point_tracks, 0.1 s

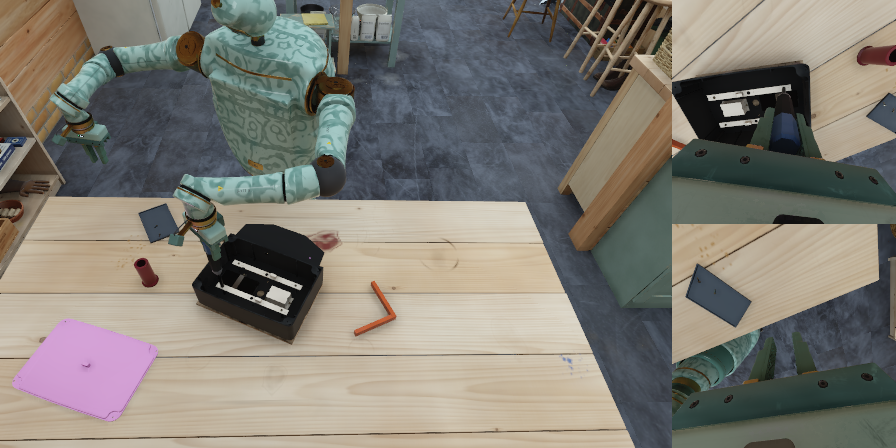R -743 -205 1297, -5 65 76, -99 -14 6, 24. L -318 70 1061, -5 66 75, -73 -54 42, 27. Base. Camera 1083, 4 -65 -76
0: (82.3, 126.1, 1.206)
1: (105.0, 158.7, 1.296)
2: (91.5, 156.9, 1.299)
10: (202.1, 219.2, 0.971)
11: (205.4, 245.2, 1.071)
12: (216.6, 255.6, 1.051)
base: (0.000, 0.000, 0.000)

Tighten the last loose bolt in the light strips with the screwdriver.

0: (82.3, 126.3, 1.206)
1: (104.9, 158.8, 1.296)
2: (91.5, 157.0, 1.298)
10: (202.0, 219.0, 0.970)
11: (208.3, 247.9, 1.064)
12: (213.1, 252.5, 1.055)
